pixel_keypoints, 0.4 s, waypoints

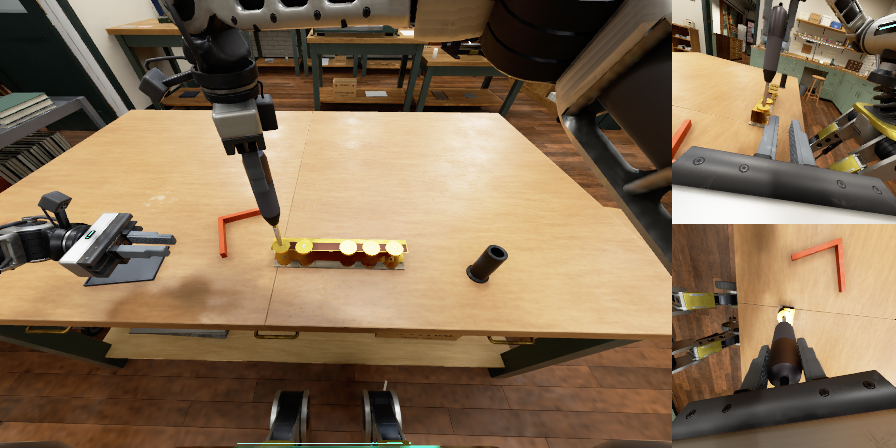R -125 -78 363, 0 66 75, -31 -71 63, 37. L -315 39 410, 99 4 10, 3 74 -67, 16. Base. Head 0 48. Camera 471, 0 -67 -74

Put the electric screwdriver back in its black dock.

R392261408422414438419390426 L257527499323542499333519499 B500500500 E501500
